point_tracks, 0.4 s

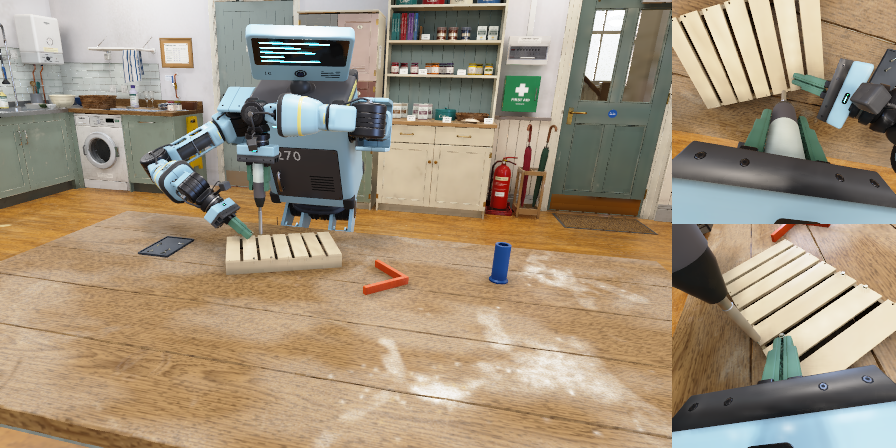R -261 29 1316, 76 65 2, -23 29 -93, 2. L -224 -110 1302, -2 95 31, -97 -9 21, 35. Base. Camera 491, 2 -95 -31
0: (215.6, 206.3, 1.313)
1: (248.1, 231.7, 1.326)
2: (245.1, 234.0, 1.306)
10: (256.9, 144.0, 1.265)
11: (249.4, 184.6, 1.308)
12: (267.2, 186.0, 1.297)
base: (0.000, 0.000, 0.000)

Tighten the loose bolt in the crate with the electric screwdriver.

0: (215.9, 207.2, 1.314)
1: (248.2, 232.8, 1.327)
2: (245.4, 235.0, 1.308)
10: (257.2, 146.1, 1.267)
11: (251.3, 186.7, 1.309)
12: (265.8, 187.8, 1.300)
